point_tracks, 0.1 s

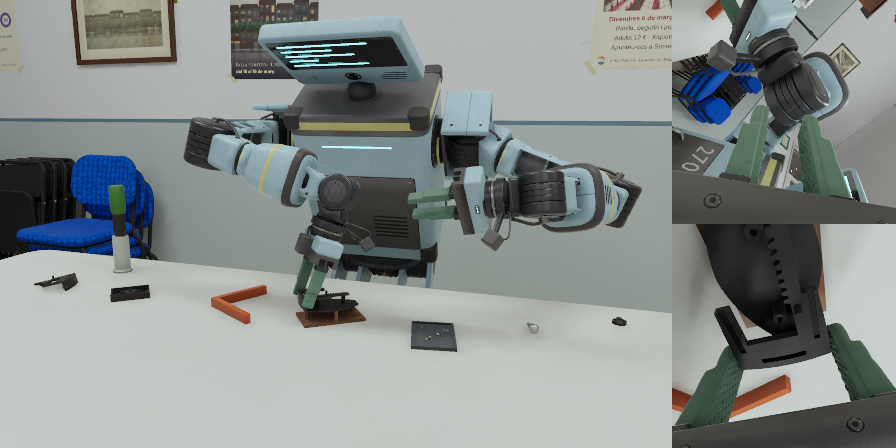R -61 137 1046, -33 94 8, 30 19 -93, 65. L 144 -32 961, -91 7 41, -32 -75 -58, 24. Base. Camera 397, 0 -98 -20
0: (323.6, 235.6, 1.036)
1: (297.9, 287.5, 1.086)
2: (308.8, 301.2, 1.007)
10: (485.9, 198.8, 0.912)
11: (413.6, 195.2, 0.949)
12: (419.5, 214.5, 0.974)
base: (0.000, 0.000, 0.000)

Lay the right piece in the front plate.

0: (323.6, 236.1, 1.036)
1: (298.8, 289.0, 1.079)
2: (307.8, 300.3, 1.014)
10: (485.9, 198.9, 0.912)
11: (413.6, 195.3, 0.949)
12: (419.5, 214.6, 0.974)
